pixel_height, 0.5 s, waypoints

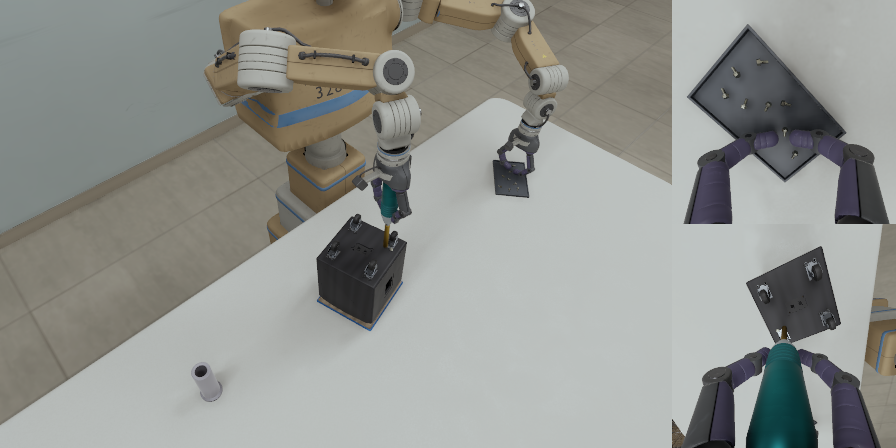R 97 745 672, 2 100 0, -53 1 85, 25, tips 0 -21 146, 0 20 146. L 516 1032 1086, -10 99 -8, -64 0 77, 11, tips 0 14 130, 0 -13 131. Base. Camera 1038, -1 76 65, 100 2 0

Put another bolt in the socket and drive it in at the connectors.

R388211289500500500485t500527488i500463480 L510172002500500500499t500500500i500500500
